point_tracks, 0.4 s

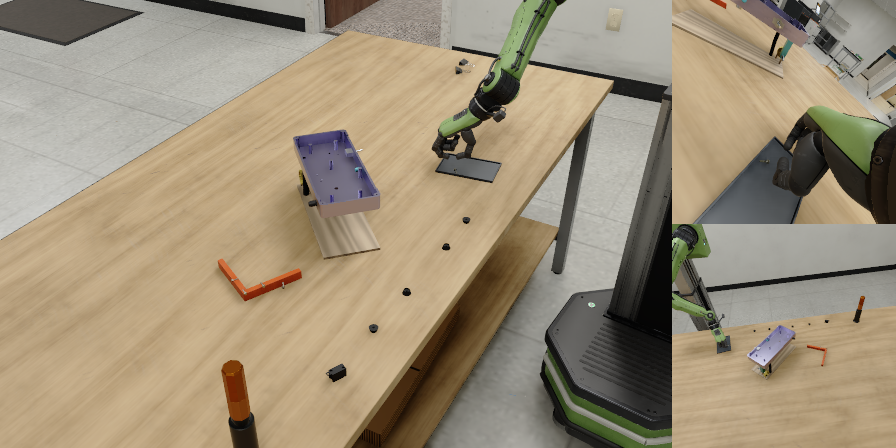R 297 -164 1775, 5 82 58, -98 -6 17, 5, tips 18 33 106, 18 62 108, 7 44 74, -10 40 66. Base. Camera 937, -4 -81 -58
0: (454.1, 115.9, 1.706)
1: (456.9, 158.8, 1.773)
2: (446.8, 158.4, 1.777)
3: (0.018, 0.033, 0.106)
4: (0.018, 0.062, 0.108)
5: (0.007, 0.044, 0.074)
6: (-0.010, 0.040, 0.066)
base: (0.000, 0.000, 0.000)

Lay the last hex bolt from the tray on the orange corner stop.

0: (455.5, 115.9, 1.705)
1: (458.7, 158.4, 1.773)
2: (448.7, 158.4, 1.777)
5: (0.007, 0.043, 0.074)
